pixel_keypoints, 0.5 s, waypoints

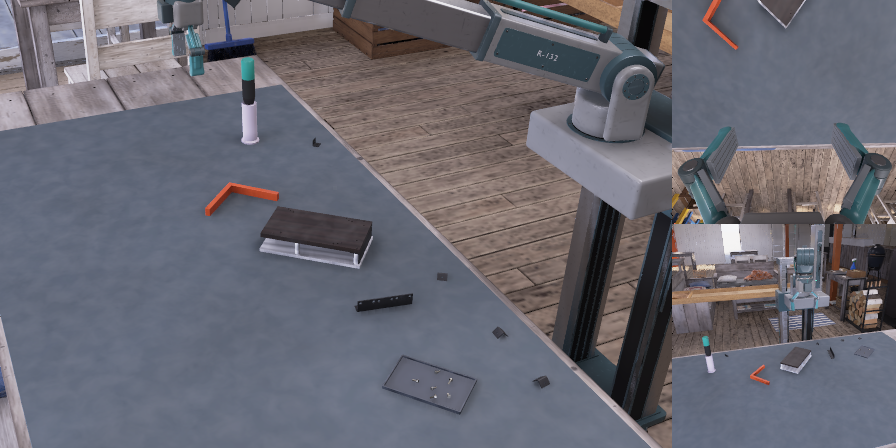R -280 -301 1668, -3 85 53, 44 49 -76, 96. Base. Camera 1097, 2 -84 -54

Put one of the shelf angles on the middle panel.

R427253564421320561436355561
